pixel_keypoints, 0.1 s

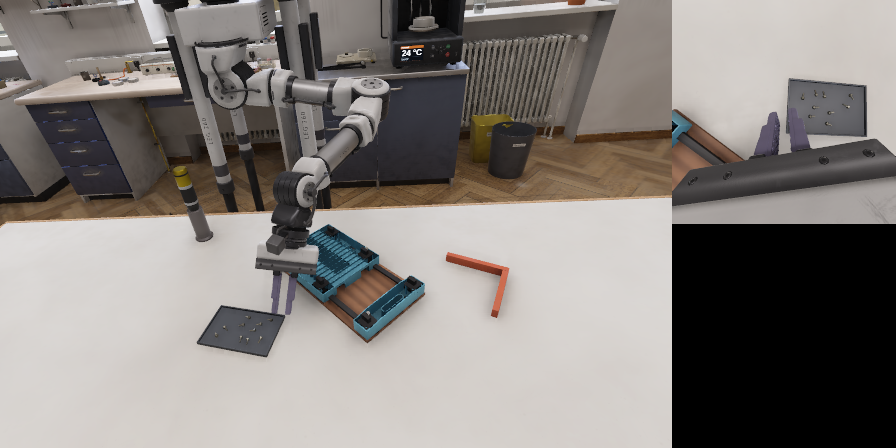R -103 157 682, -13 99 10, -99 -12 -8, 14. Base. Camera 573, -8 -81 -58

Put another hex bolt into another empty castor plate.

R443534519443629502427624515
